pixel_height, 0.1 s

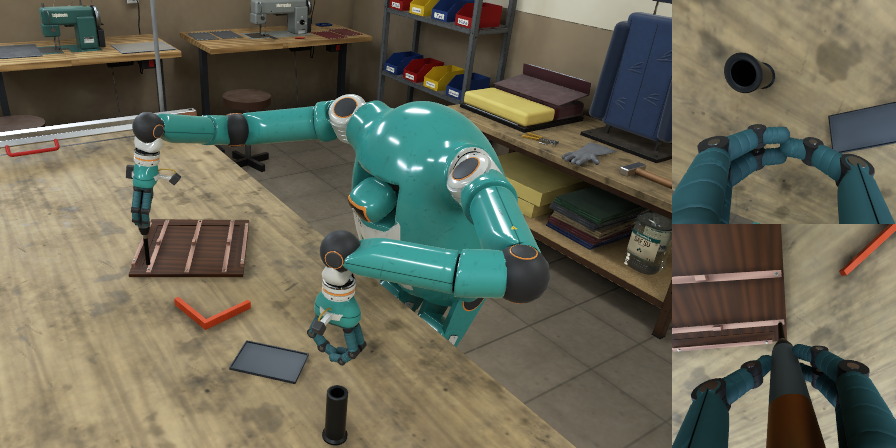R -451 722 1362, -13 99 -7, 6 -6 -100, 20, tips 0 -19 144, 12 17 146, -12 18 146. L 33 766 909, 0 100 0, -86 0 51, 0, tips 0 5 129, 12 -3 130, -12 -4 130. Base. Camera 890, 2 47 88, 100 -5 0

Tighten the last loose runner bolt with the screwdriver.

R143218163500500500485t500529484i500475489m500476489 L334356124t500499500i500500500m500501499 B500500500
